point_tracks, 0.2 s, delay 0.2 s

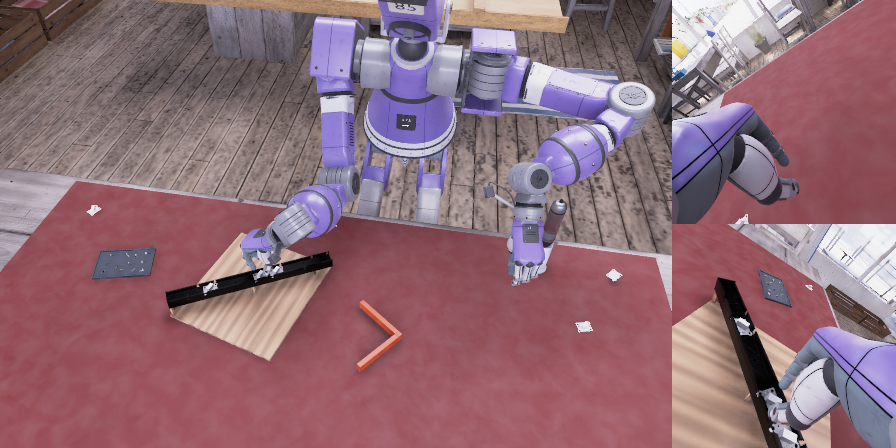R -186 108 1330, 0 70 71, -87 -35 34, 10, tips 15 29 125, 15 65 126, 7 44 66, -10 42 60. L 395 116 1222, 0 72 70, 2 -70 72, 9, tips 15 -30 125, 15 -64 126, 7 -44 74, -10 -40 66. Base. Camera 1082, -1 -72 -70
0: (253.3, 233.4, 1.245)
1: (263.5, 269.9, 1.325)
2: (253.2, 265.2, 1.335)
3: (0.015, 0.029, 0.125)
4: (0.015, 0.065, 0.126)
5: (0.007, 0.044, 0.066)
6: (-0.010, 0.042, 0.060)
10: (524.9, 237.1, 1.139)
11: (510.8, 269.9, 1.233)
12: (513.6, 279.8, 1.212)
13: (0.015, -0.030, 0.125)
14: (0.015, -0.064, 0.126)
15: (0.007, -0.044, 0.074)
16: (-0.010, -0.040, 0.066)
base: (0.000, 0.000, 0.000)

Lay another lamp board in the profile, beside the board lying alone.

0: (255.4, 223.4, 1.240)
1: (265.8, 261.0, 1.319)
2: (255.7, 256.5, 1.329)
3: (0.015, 0.028, 0.124)
4: (0.015, 0.064, 0.125)
5: (0.006, 0.044, 0.074)
6: (-0.010, 0.040, 0.066)
10: (524.9, 237.2, 1.139)
11: (510.8, 270.0, 1.233)
12: (513.6, 279.8, 1.212)
13: (0.014, -0.029, 0.125)
14: (0.015, -0.064, 0.125)
15: (0.007, -0.044, 0.075)
